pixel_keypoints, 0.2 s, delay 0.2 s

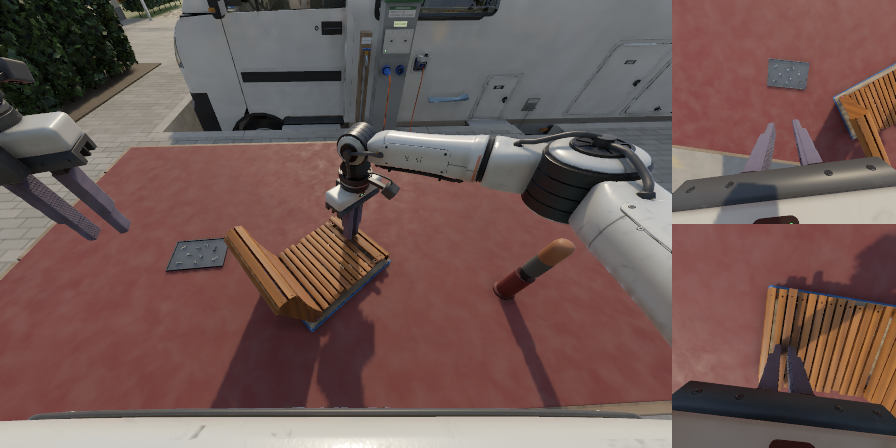R 40 21 612, 0 65 76, -75 51 -43, 12. L -373 5 366, 0 64 76, 94 -26 22, 32. Base. Head 0 50. Camera 542, 0 -64 -77

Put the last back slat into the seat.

R515466513516509508510517514 L194410500291496502249510499 B500500500
